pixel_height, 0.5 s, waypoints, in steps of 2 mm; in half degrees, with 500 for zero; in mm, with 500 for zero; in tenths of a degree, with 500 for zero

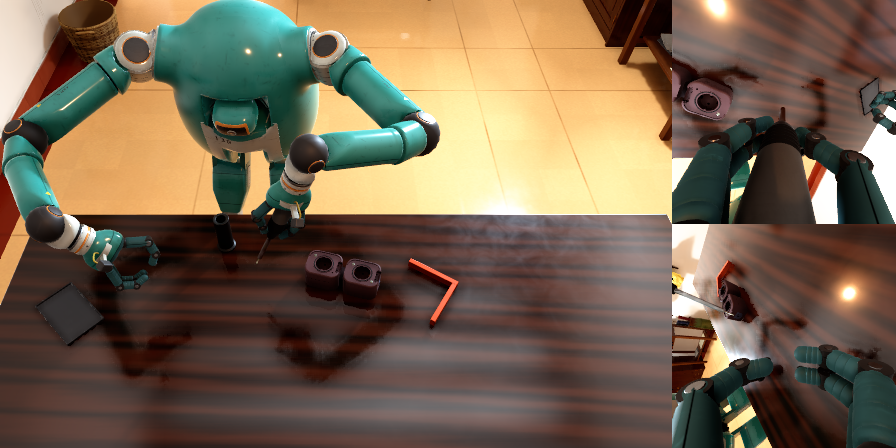R -396 1025 709, 70 71 3, -58 59 -56, 20, tips 0 -19 130, 12 18 131, -12 18 131. L -125 935 756, -35 94 0, -92 -34 -22, 23, tips 0 19 145, 12 -19 147, -12 -23 147. Base. Camera 1935, 1 77 64, 100 -1 0

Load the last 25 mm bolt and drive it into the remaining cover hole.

R151269455500500500501t500500500i500500500m500500500 L324229492496505462485t500482492i500515494m500517494 B500500500
